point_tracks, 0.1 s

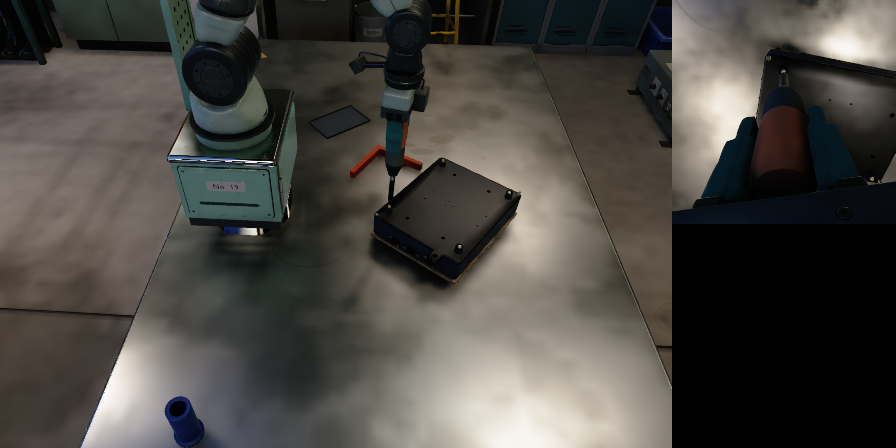R 115 -159 979, 0 71 71, 33 -67 67, 37. Camera 831, -1 -71 -71
0: (401.7, 81.6, 0.894)
1: (391.8, 147.3, 0.960)
2: (399.5, 130.5, 0.998)

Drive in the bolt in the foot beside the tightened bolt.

0: (401.2, 85.2, 0.899)
1: (393.9, 144.7, 0.977)
2: (396.6, 138.8, 0.991)
